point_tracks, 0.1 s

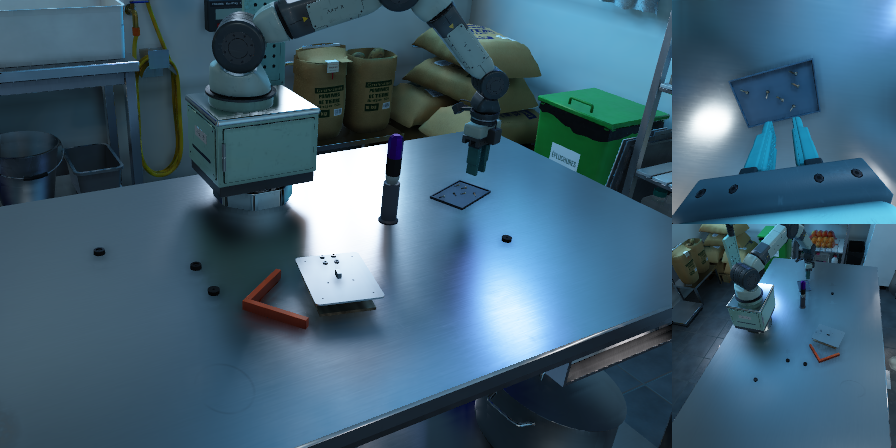R 353 -141 1750, -5 88 47, 68 -31 66, 26. Camera 749, 6 -88 -46
0: (482.3, 121.8, 1.694)
1: (470.1, 169.3, 1.735)
2: (480.0, 164.7, 1.765)

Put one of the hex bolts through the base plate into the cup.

0: (480.6, 122.9, 1.695)
1: (467.4, 170.1, 1.737)
2: (479.3, 166.2, 1.764)
